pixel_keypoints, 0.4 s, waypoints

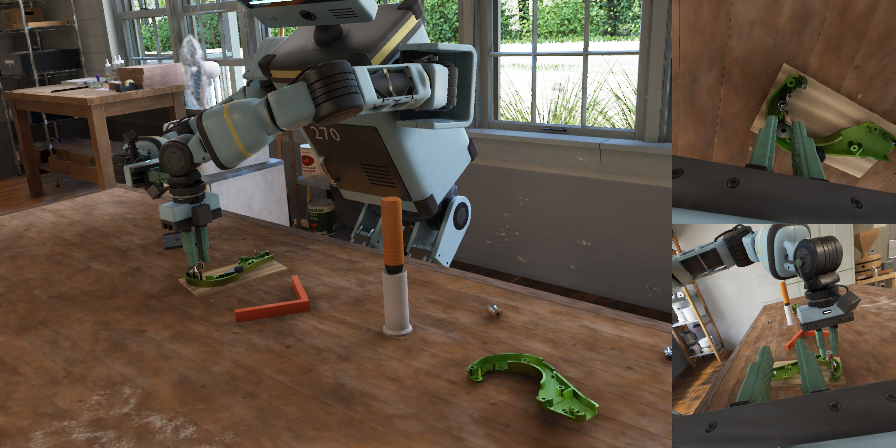R -356 -103 1492, 70 17 -69, -71 26 -66, 26. L -274 67 1342, 8 95 30, 67 -27 69, 17. Base. Camera 1264, -7 -95 -30

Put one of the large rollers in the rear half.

R311420500346425499330431502 L353464500365549496357553504 B500500500
